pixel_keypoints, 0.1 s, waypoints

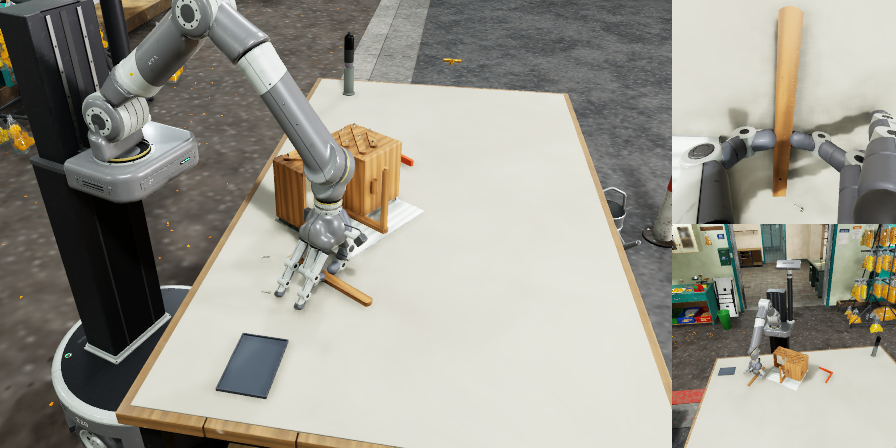R -23 118 1360, -3 85 52, -67 37 -64, 16, tips 0 -22 157, 30 113 166, 0 17 159, -30 113 166. Base. Camera 855, 0 -84 -55

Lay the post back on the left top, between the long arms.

R490505498492571494486577501t500501499i500495503m500497499r500494503
